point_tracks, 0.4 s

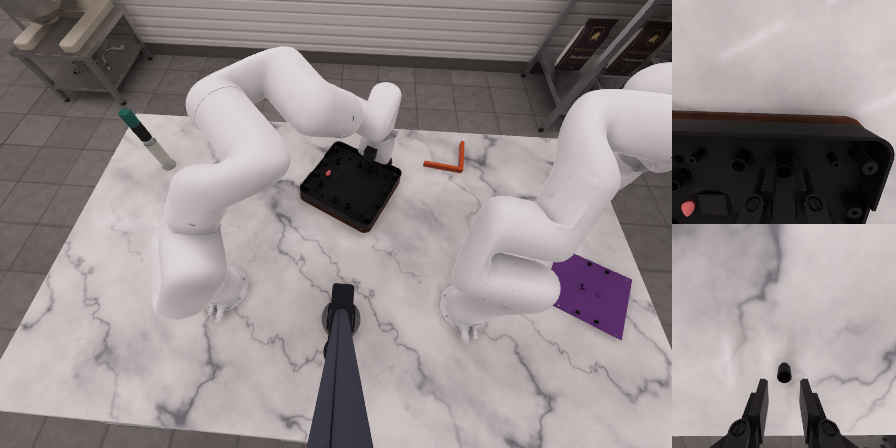R 781 -109 863, 0 44 90, 9 -89 44, 32. L 120 -191 906, 0 44 90, 87 44 -22, 15. Camera 787, 0 -44 -90
0: (622.4, 163.3, 0.755)
1: (589.1, 194.9, 0.851)
2: (583.9, 180.8, 0.874)
10: (376.7, 138.0, 0.798)
11: (376.7, 166.5, 0.902)
12: (367.0, 162.2, 0.910)

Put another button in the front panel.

0: (622.4, 163.3, 0.755)
1: (589.1, 194.8, 0.851)
2: (583.9, 180.8, 0.874)
10: (376.4, 139.0, 0.801)
11: (374.3, 166.4, 0.906)
12: (368.8, 163.9, 0.910)
